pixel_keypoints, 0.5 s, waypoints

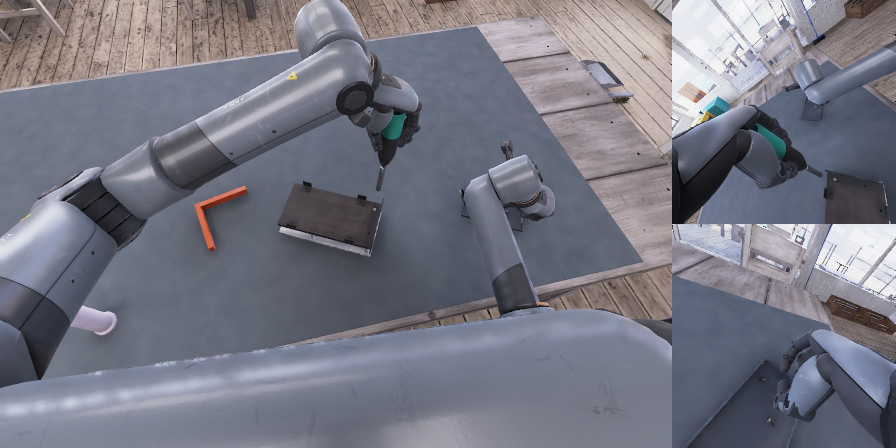R 442 -44 762, 2 22 97, 99 11 -4, 3, tips 17 32 108, 25 60 109, 6 44 75, -13 41 67. L 94 -148 554, 0 46 89, -92 34 -18, 25, tips 17 -26 123, 25 -68 125, 6 -68 124, -14 -61 121. Base. Camera 690, 0 -46 -89

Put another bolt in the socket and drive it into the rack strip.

R709450507673472506683475506t500500500i499500500m500500500r500501500 L564286496544378499559370495t505461482i498524491m500515494r500500500 B500500500
